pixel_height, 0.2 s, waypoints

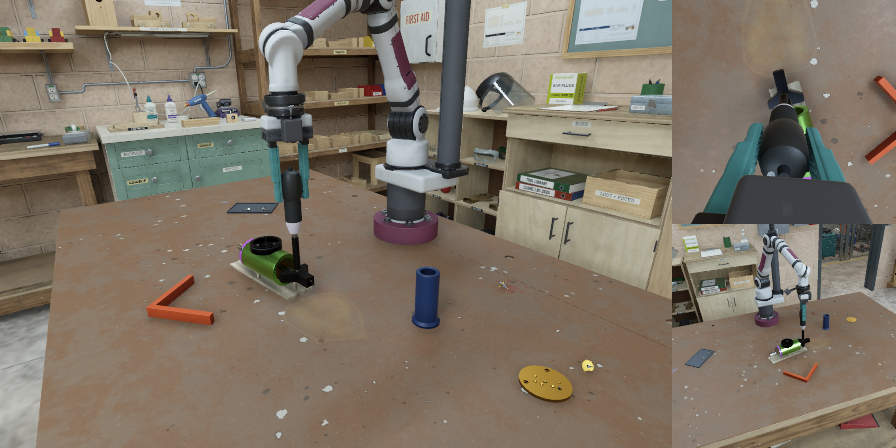R -87 200 707, 0 100 1, -93 0 -37, 37. Camera 408, -1 35 94, 100 3 0

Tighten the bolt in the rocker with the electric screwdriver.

R291195203500500501490
